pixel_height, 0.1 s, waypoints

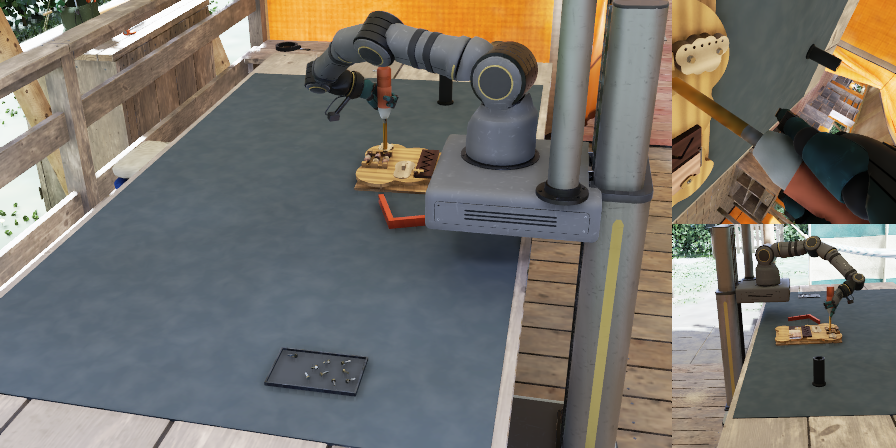R 131 680 1917, 85 38 -37, 36 10 93, 0, tips 57 79 65, 17 27 70, 4 21 58. Base. Camera 831, -2 46 89, 100 4 0

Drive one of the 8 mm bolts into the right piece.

R401106151499500501500t497501502i500499492m501504493 B500500500
